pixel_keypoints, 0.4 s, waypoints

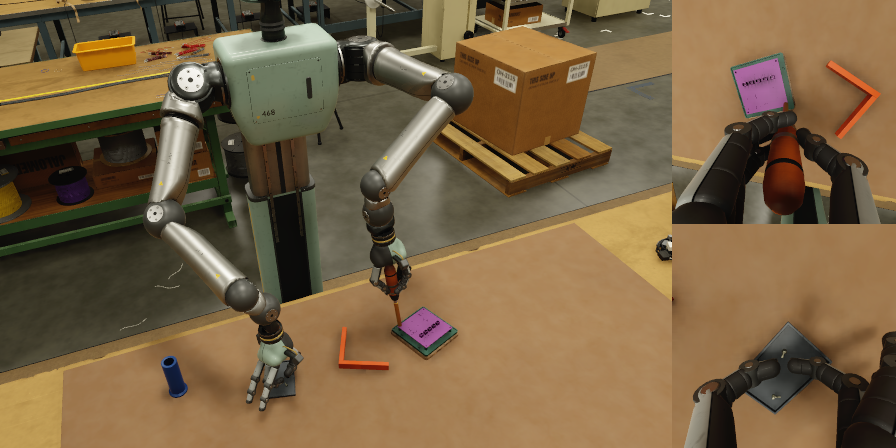R -131 398 1437, 16 85 50, -61 48 -62, 7, tips 0 -13 129, 23 102 129, 0 11 131, -23 102 129. L 154 163 1482, 22 84 50, -91 37 -21, 22, tips 0 22 144, 23 4 141, 0 -18 146, -23 -11 147. Base. Camera 1190, -5 -81 -59

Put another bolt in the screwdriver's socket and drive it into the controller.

R438678500452725500445735500t500500500i500500500m500500500r500500501 L537532517546591510555585508t500480492i500500500m500515494r500516493 B500500500
